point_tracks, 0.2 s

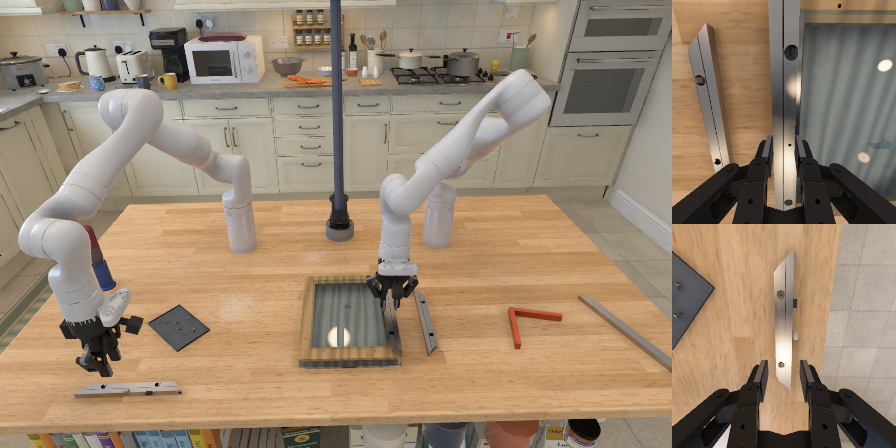R -481 289 880, 2 85 52, 3 52 -85, 36. L 140 199 1075, 0 86 51, -100 0 -1, 23. Camera 798, -2 -86 -52
0: (89.3, 317.6, 0.817)
1: (113.6, 348.7, 0.904)
2: (102.1, 370.0, 0.856)
10: (392.6, 262.3, 1.014)
11: (380.8, 299.8, 1.075)
12: (397.3, 299.8, 1.075)

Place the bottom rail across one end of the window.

0: (89.3, 317.7, 0.817)
1: (113.5, 348.8, 0.903)
2: (102.2, 369.9, 0.856)
10: (392.0, 262.7, 1.014)
11: (384.7, 300.2, 1.075)
12: (392.4, 300.2, 1.076)
